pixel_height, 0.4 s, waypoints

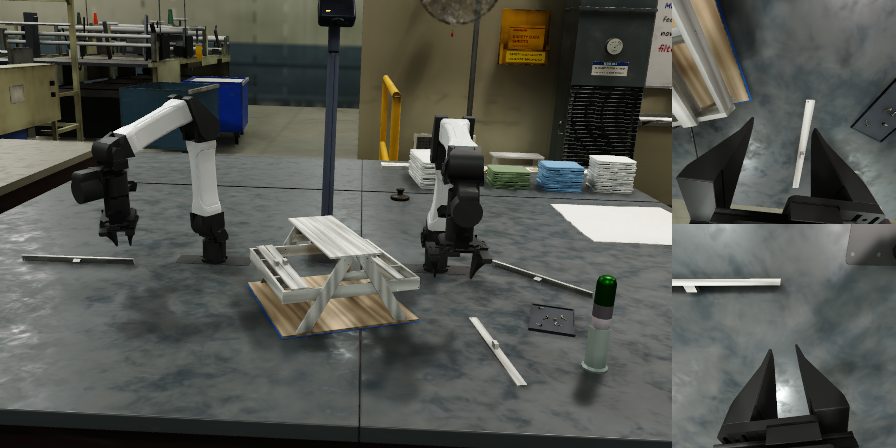R -513 497 1564, -1 99 13, 98 -1 18, 30. L 267 478 1344, 1 100 1, 100 -1 -5, 75. Camera 589, 1 27 96, 100 -3 0

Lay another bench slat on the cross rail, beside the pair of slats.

R082245054518513504500 L452272111500500500500
